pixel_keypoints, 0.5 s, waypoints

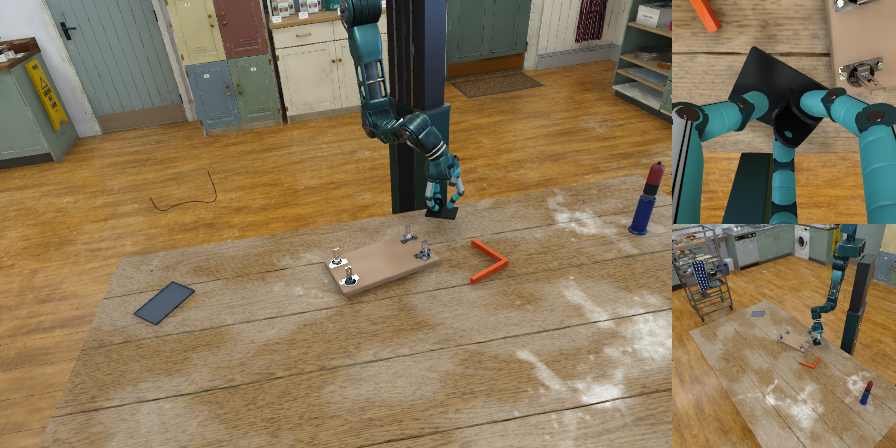R 308 -62 1332, 12 82 56, -92 -13 37, 30, tips 0 -23 152, 20 12 152, -20 12 152. Base. Camera 870, -11 -82 -56

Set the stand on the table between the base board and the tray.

R604413500609468502597466498t500500500i469482479m531482479 B537501537
